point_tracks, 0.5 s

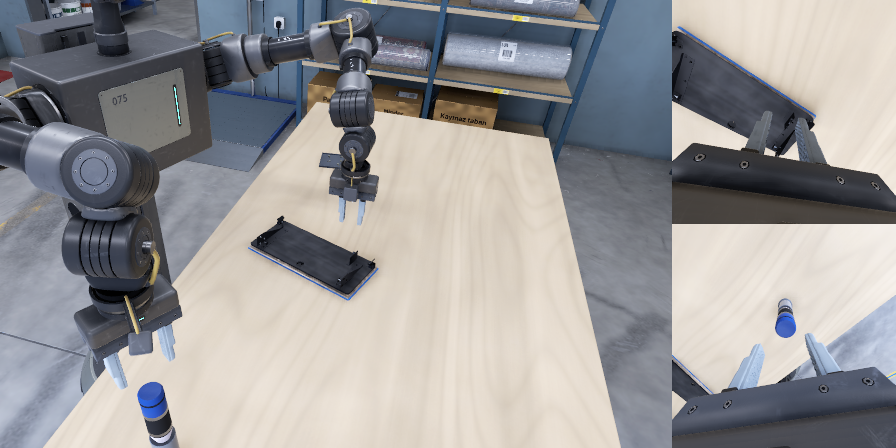R -260 190 653, -6 80 59, -72 38 -58, 58. L 38 -15 1203, -5 81 59, 97 18 -16, 34. Base. Camera 1575, 6 -81 -59
0: (125.5, 300.5, 0.581)
1: (169.8, 347.9, 0.675)
2: (115.3, 379.2, 0.630)
10: (353.7, 175.3, 1.132)
11: (360.7, 218.8, 1.198)
12: (339.6, 215.0, 1.207)
base: (0.000, 0.000, 0.000)

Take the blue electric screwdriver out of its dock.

0: (128.6, 315.1, 0.586)
1: (173.8, 361.1, 0.679)
2: (116.9, 391.8, 0.635)
10: (342.2, 162.8, 1.146)
11: (346.7, 209.3, 1.201)
12: (332.1, 199.9, 1.232)
